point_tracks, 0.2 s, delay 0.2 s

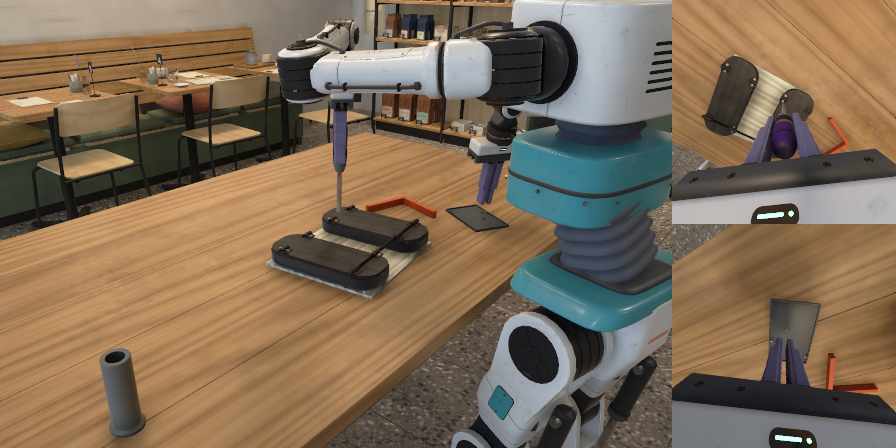R 379 -66 1419, -6 82 57, -96 12 -27, 8. L 7 -154 1252, -1 92 40, -7 -40 91, 32. Base. Camera 565, 0 -92 -40
0: (493.9, 155.4, 1.351)
1: (488.2, 196.7, 1.423)
2: (478.7, 197.8, 1.416)
10: (339.0, 101.0, 1.204)
11: (337.4, 151.3, 1.276)
12: (339.1, 157.9, 1.229)
base: (0.000, 0.000, 0.000)

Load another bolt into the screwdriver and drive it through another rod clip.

0: (490.6, 159.5, 1.354)
1: (490.9, 201.1, 1.421)
2: (479.4, 200.0, 1.427)
10: (339.2, 100.5, 1.204)
11: (338.0, 152.8, 1.261)
12: (338.7, 155.3, 1.243)
